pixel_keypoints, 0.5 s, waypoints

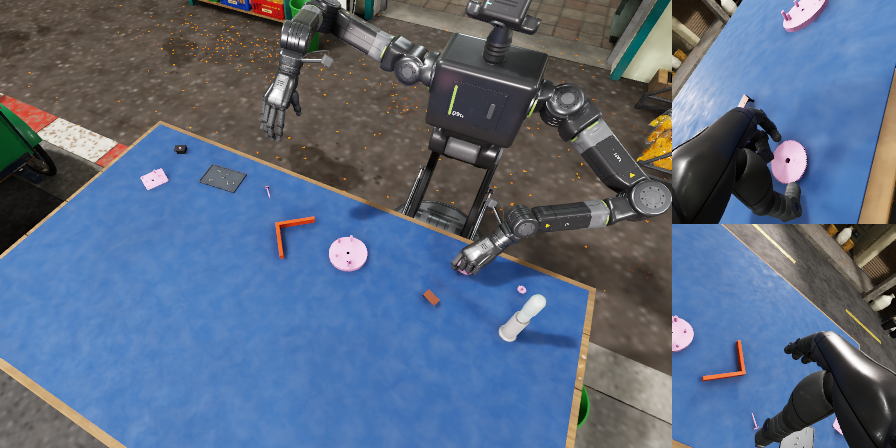R -135 -279 1091, 1 59 81, -46 72 -52, 96, tips 15 -12 123, 21 106 124, 4 106 125, -13 107 122, -28 104 102. L 404 127 1203, 0 59 81, 93 -30 22, 37, tips 15 -11 113, 15 -83 114, 6 -44 74, -10 -40 66, -22 -39 59. Base. Camera 1065, -1 -59 -81

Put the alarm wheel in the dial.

R446295500462333500440369500 L639530505637556506619566504t500500500i500500500m500500500r500500500l500500500
